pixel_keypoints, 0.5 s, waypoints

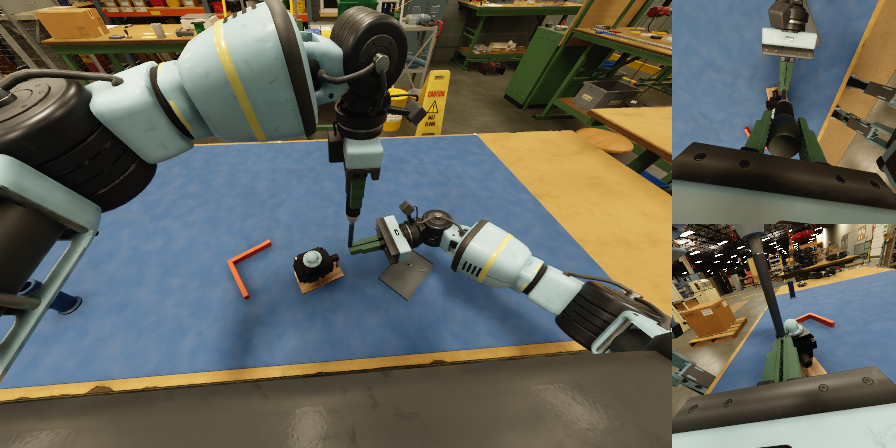R 44 60 548, -97 24 -4, -21 -75 63, 2. L 33 -56 407, 0 64 77, 8 76 -64, 35. Base. Head -4 50. Camera 1342, 0 -64 -77

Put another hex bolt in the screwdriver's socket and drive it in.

R564518499518539502516531494 L522369526518465549516453494 B500500500
